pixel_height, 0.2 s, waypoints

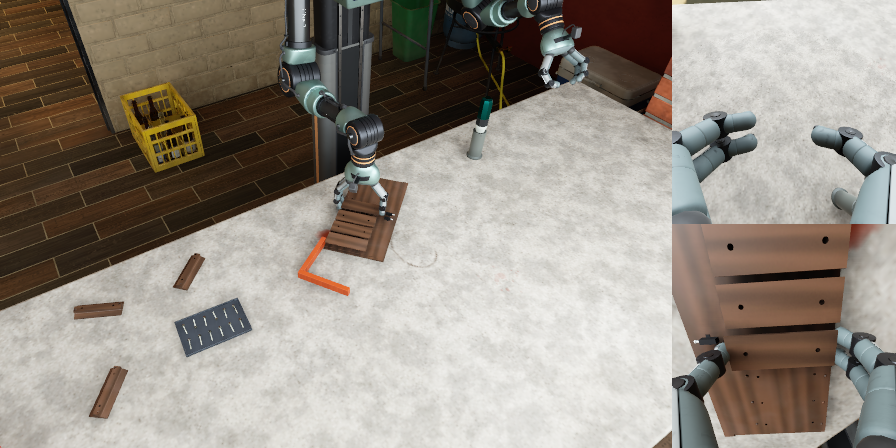R 64 936 1013, -1 100 -2, -95 0 30, 98, tips 0 -60 145, 12 55 146, -12 55 146. L 611 702 1228, 27 71 -65, -92 0 -38, 47, tips 0 33 129, 12 -32 130, -12 -31 131. Base. Camera 964, 0 70 71, 100 0 0

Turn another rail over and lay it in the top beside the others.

R359205028500500500486t500513501i500490501m500490500 L566085262499501501500t500501501i500500501m500499501 B500501500
